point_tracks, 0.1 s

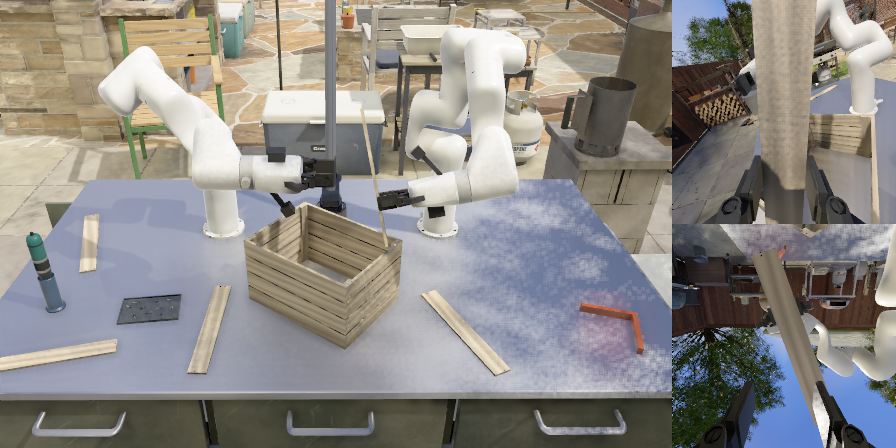R -26 -111 1269, 100 0 0, 0 -53 85, 58. L 118 -53 1308, -98 17 12, 8 -21 97, 42. Camera 976, 0 -85 -53
0: (267.7, 172.0, 1.268)
1: (322.7, 180.5, 1.236)
2: (323.2, 164.1, 1.302)
10: (441.1, 189.5, 1.293)
11: (387.4, 196.9, 1.338)
12: (387.6, 201.5, 1.278)

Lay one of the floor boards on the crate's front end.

0: (267.6, 172.1, 1.268)
1: (322.6, 180.6, 1.236)
2: (323.1, 164.1, 1.302)
10: (419.6, 190.9, 1.290)
11: (364.8, 190.0, 1.318)
12: (365.8, 198.9, 1.270)
